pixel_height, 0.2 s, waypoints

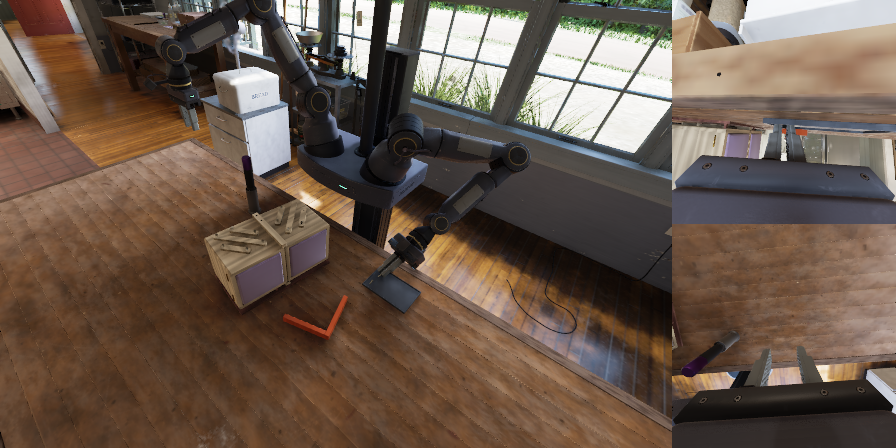R -472 433 993, 0 100 0, -76 0 65, 36. L 179 707 605, -73 50 -47, 54 0 -84, 6. Base. Camera 725, 3 65 76, 100 -5 0

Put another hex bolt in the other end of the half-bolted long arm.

R190124291500500500500 L379262048489509487494 B500499500
